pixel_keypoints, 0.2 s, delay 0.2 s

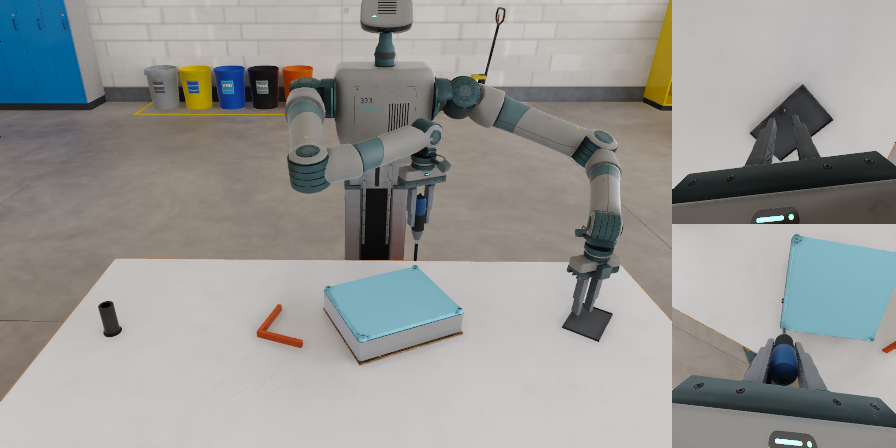R 238 -12 1454, 0 88 47, -93 17 -33, 37. L 691 234 1410, 0 89 46, 96 -13 25, 30. Base. Camera 896, -1 -89 -46

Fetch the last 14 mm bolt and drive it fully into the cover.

R584430498583486494577488503 L753569500 B500500500
